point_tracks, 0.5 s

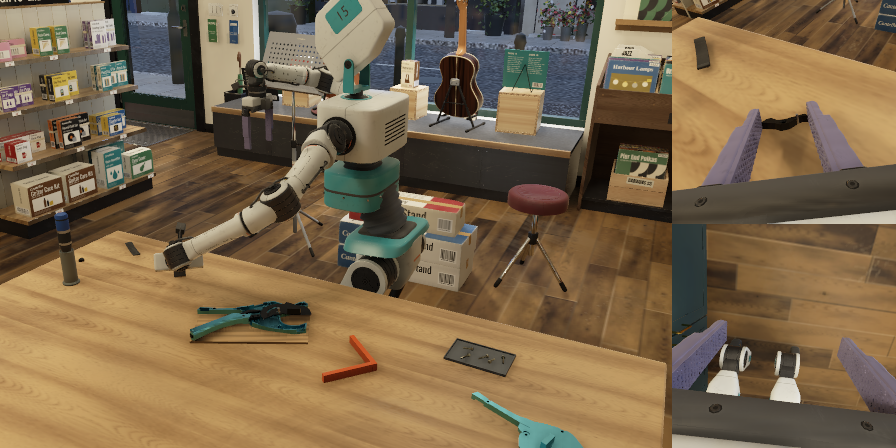R -280 -299 2356, -1 93 37, 46 -32 83, 128. L -462 123 1923, -21 15 97, 97 -8 23, 52. Base. Camera 868, 1 -93 -37
0: (256.7, 107.5, 2.311)
1: (246.2, 145.0, 2.294)
2: (268.9, 136.1, 2.417)
10: (178.0, 260.5, 1.808)
11: (191.3, 263.3, 1.932)
12: (166.4, 265.5, 1.915)
base: (0.000, 0.000, 0.000)

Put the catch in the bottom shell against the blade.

0: (256.7, 107.6, 2.311)
1: (246.2, 145.1, 2.294)
2: (268.9, 136.1, 2.417)
10: (191.8, 269.8, 1.821)
11: (190.1, 265.2, 1.941)
12: (169.9, 269.8, 1.912)
